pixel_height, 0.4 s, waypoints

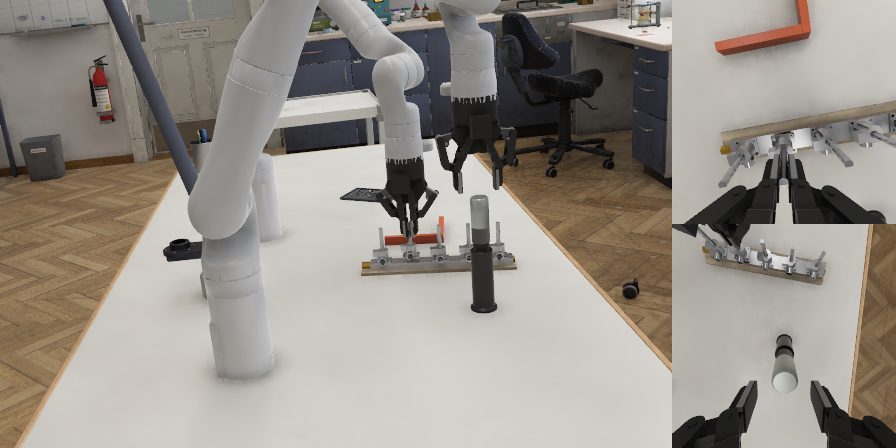R 207 381 1325, 0 100 0, 100 0 4, 56. L 97 525 1543, 0 100 1, 95 1 -31, 8. Camera 623, -3 31 95, 100 10 0

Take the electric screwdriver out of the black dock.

R478203197500500500500 L408227089500499500492
